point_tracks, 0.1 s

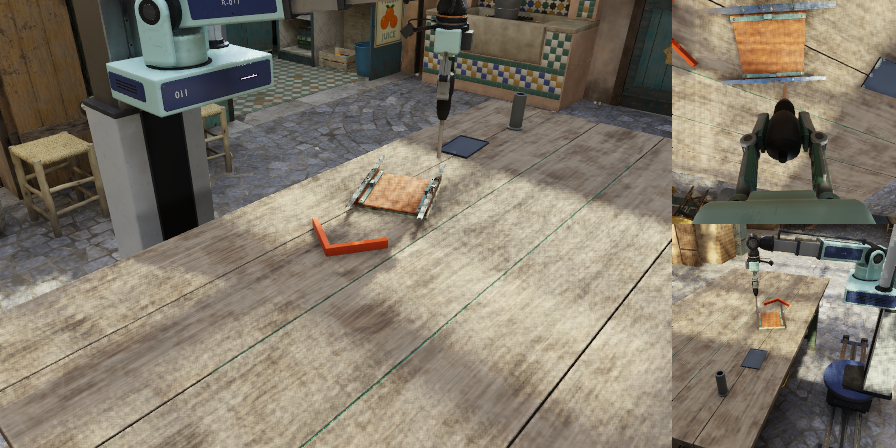R 240 -296 1216, 0 87 50, 33 -47 82, 37. Base. Camera 610, 0 -87 -50
0: (449.3, 32.4, 1.156)
1: (441.6, 92.5, 1.193)
2: (446.1, 85.4, 1.239)
base: (0.000, 0.000, 0.000)

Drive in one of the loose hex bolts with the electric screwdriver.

0: (445.5, 52.5, 1.171)
1: (439.7, 108.9, 1.222)
2: (441.2, 106.2, 1.238)
